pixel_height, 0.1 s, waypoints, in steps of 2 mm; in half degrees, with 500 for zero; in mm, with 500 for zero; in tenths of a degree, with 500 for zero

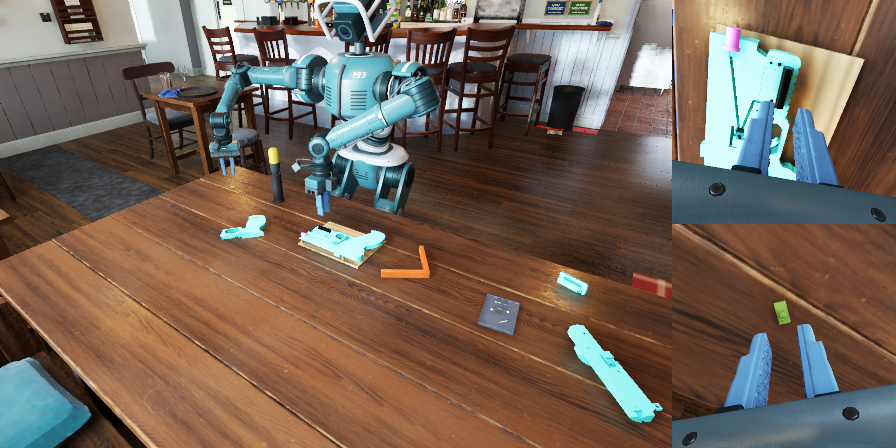R -449 614 1476, 0 100 0, -99 0 -15, 23. L -52 581 1074, 0 100 -1, 59 1 80, 17. Base. Camera 1443, -1 51 86, 100 3 0

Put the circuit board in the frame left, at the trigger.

R229178399500500500500 L323209431 B500500500
